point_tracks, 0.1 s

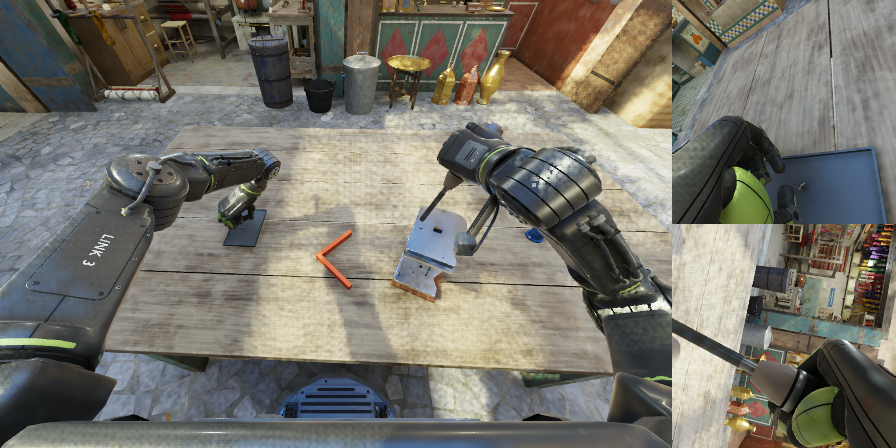R 250 -113 451, 58 -13 80, -68 -61 40, 0, tips 15 42 123, 21 49 125, 4 43 122, -12 47 121, -27 46 108. L -291 -2 724, -5 66 75, 91 -29 31, 5, tips 17 -33 106, 18 -61 108, 6 -43 74, -10 -40 66, -21 -39 59. Base. Head 0 50. Camera 585, 0 -64 -77
0: (455.7, 157.3, 0.355)
1: (471.8, 165.8, 0.447)
2: (462.2, 160.4, 0.455)
3: (0.015, 0.042, 0.123)
4: (0.021, 0.049, 0.125)
5: (0.004, 0.043, 0.122)
6: (-0.012, 0.047, 0.121)
7: (-0.027, 0.046, 0.108)
10: (227.6, 192.4, 0.634)
11: (243.2, 221.1, 0.728)
12: (234.9, 223.4, 0.720)
13: (0.017, -0.033, 0.106)
14: (0.018, -0.061, 0.108)
15: (0.006, -0.043, 0.074)
16: (-0.010, -0.040, 0.066)
17: (-0.021, -0.039, 0.059)
base: (0.000, 0.000, 0.000)
head: (0.001, 0.872)

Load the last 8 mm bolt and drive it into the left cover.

0: (422.6, 170.8, 0.361)
1: (444.5, 174.7, 0.454)
2: (436.3, 168.2, 0.460)
3: (0.020, 0.066, 0.112)
4: (0.018, 0.025, 0.112)
5: (0.005, 0.041, 0.121)
7: (-0.027, 0.044, 0.107)
10: (227.6, 192.4, 0.633)
11: (243.1, 221.1, 0.728)
12: (234.9, 223.4, 0.720)
13: (0.017, -0.032, 0.106)
